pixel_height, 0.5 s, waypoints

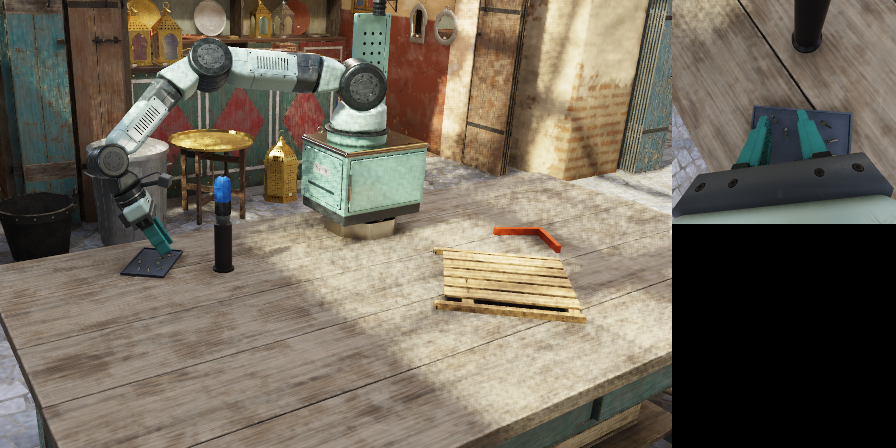R -363 605 1462, 49 87 8, 17 0 -99, 36. Camera 645, 2 35 94, 100 -4 0

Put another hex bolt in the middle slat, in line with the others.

R163248029500499500472
